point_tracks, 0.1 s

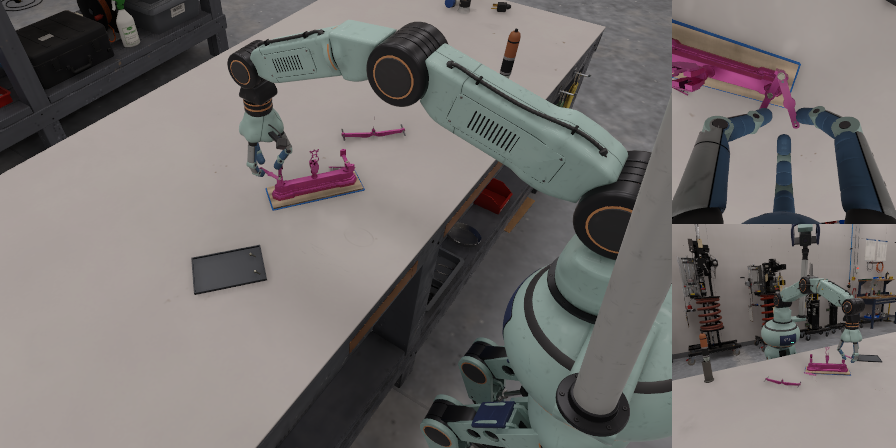R -161 -137 1163, 0 69 72, -100 6 -5, 32, tips 0 -24 147, 21 12 147, -20 12 146. Base. Camera 836, -1 -69 -73
0: (259.5, 120.0, 1.077)
1: (276.6, 163.0, 1.165)
2: (254.0, 164.2, 1.162)
3: (0.000, -0.024, 0.147)
4: (0.021, 0.012, 0.147)
5: (-0.020, 0.012, 0.146)
base: (0.000, 0.000, 0.000)

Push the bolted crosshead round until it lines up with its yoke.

0: (260.0, 119.7, 1.078)
1: (273.9, 162.9, 1.165)
2: (257.7, 163.8, 1.163)
4: (0.015, 0.007, 0.144)
5: (-0.021, 0.012, 0.146)
